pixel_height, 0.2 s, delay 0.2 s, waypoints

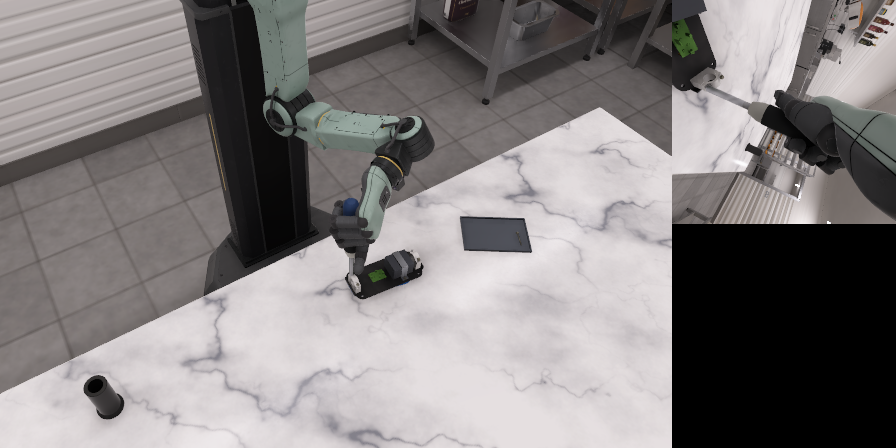R -30 828 666, -92 34 -19, 21 3 -98, 0, tips 80 114 95, 28 38 83, 6 37 70, -16 38 60. Camera 996, 0 76 65, 100 0 0

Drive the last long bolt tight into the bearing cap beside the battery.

R318236170500500501500t499501500i500500495m501503500r500503499
